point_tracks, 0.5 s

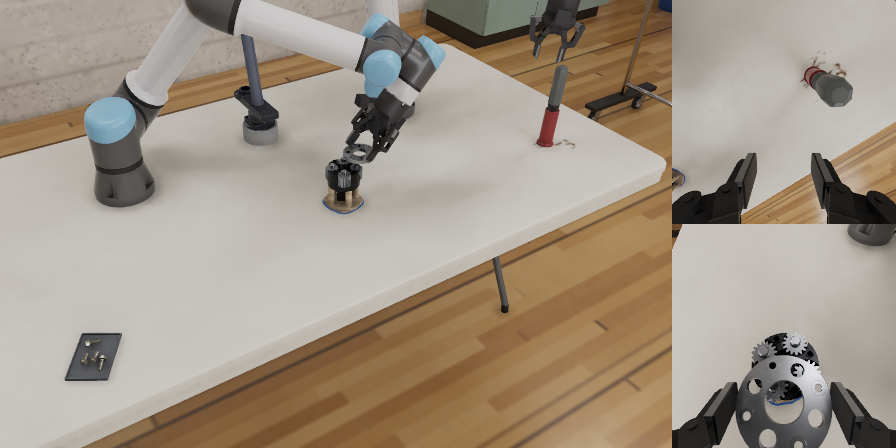R 58 -182 1606, -58 78 24, -46 -55 70, 80. L 546 -441 1708, -11 83 54, 98 19 -8, 50. Camera 985, 1 -79 -61
0: (388.7, 106.4, 1.578)
1: (369.2, 157.3, 1.571)
2: (349.2, 137.7, 1.641)
10: (562.0, 3.6, 1.643)
11: (561.8, 53.2, 1.705)
12: (534.2, 48.6, 1.711)

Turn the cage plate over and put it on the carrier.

0: (388.9, 106.1, 1.577)
1: (367.9, 155.7, 1.576)
2: (350.6, 138.8, 1.636)
10: (576.9, 1.6, 1.676)
11: (580.2, 47.7, 1.747)
12: (552.9, 46.7, 1.751)
